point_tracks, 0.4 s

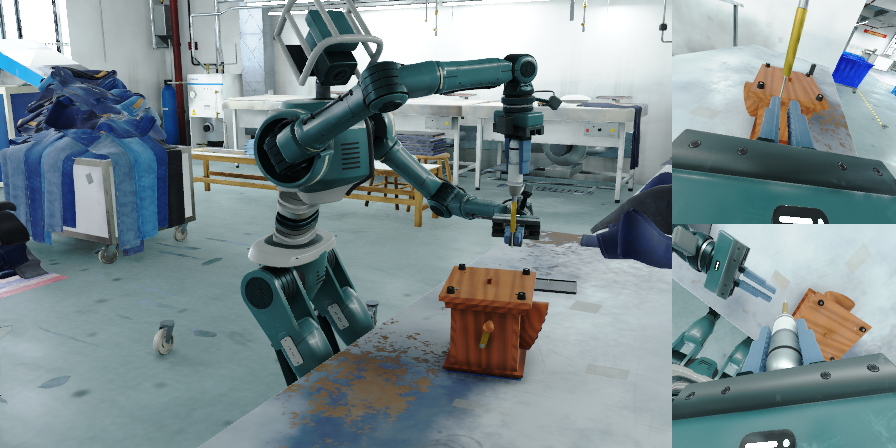R 392 -123 1516, 6 96 26, 43 21 -88, 31. L 400 33 1594, -33 28 -90, -94 -7 32, 11. Base. Camera 623, -2 -97 -24
0: (517.0, 110.4, 1.485)
1: (508.9, 164.7, 1.539)
2: (524.4, 167.9, 1.494)
10: (516.4, 222.8, 1.702)
11: (504.2, 237.1, 1.599)
12: (518.2, 238.1, 1.589)
base: (0.000, 0.000, 0.000)

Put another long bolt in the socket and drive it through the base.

0: (523.0, 112.9, 1.410)
1: (519.2, 171.0, 1.450)
2: (525.7, 172.4, 1.432)
10: (514.3, 211.0, 1.734)
11: (509.8, 237.9, 1.638)
12: (523.4, 238.8, 1.634)
